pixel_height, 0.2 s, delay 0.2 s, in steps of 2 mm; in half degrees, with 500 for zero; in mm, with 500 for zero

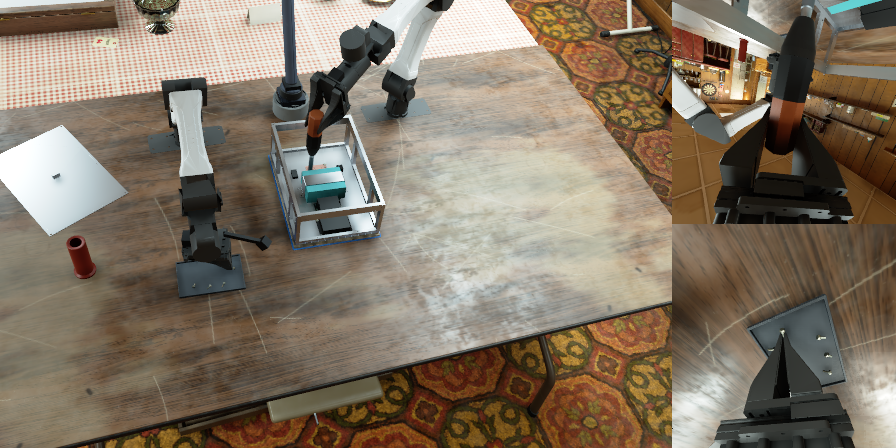R -128 1296 901, 5 100 1, 1 1 -100, 2. L 49 1108 1182, -57 32 -75, 80 2 -60, 34. Camera 2071, 7 78 63, 100 -9 0

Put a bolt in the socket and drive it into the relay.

R228265388500500500498 L313124483500500500490
